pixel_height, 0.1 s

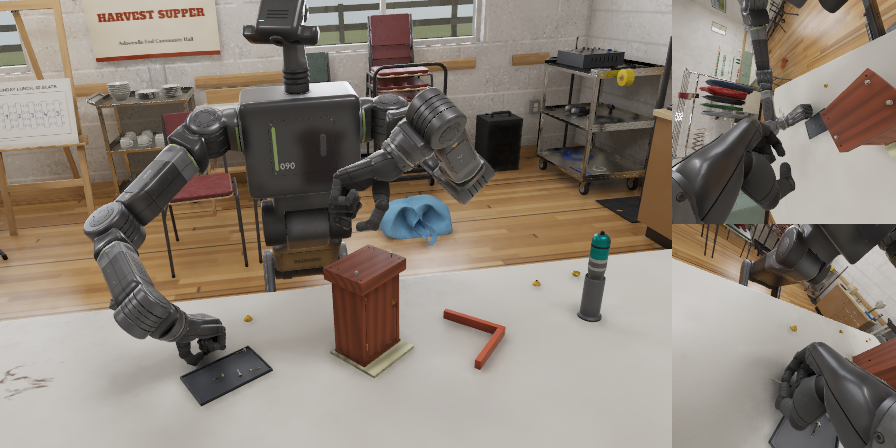R -296 654 860, 4 100 6, 53 -8 84, 0, tips 18 41 105, 19 54 107, 7 44 67, -10 42 60, -22 41 54. L 6 353 778, -28 86 -43, 84 1 -54, 3, tips 18 -34 106, 18 -60 108, 6 -44 74, -10 -40 66, -22 -39 60. Base. Camera 654, -2 40 92, 100 5 0

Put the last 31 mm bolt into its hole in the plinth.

R203356007500500500501t500502500i501497498m500500500l500500499 L350231301500500500499t500500500i500501500m500500500r500500500l500500500 B500500500
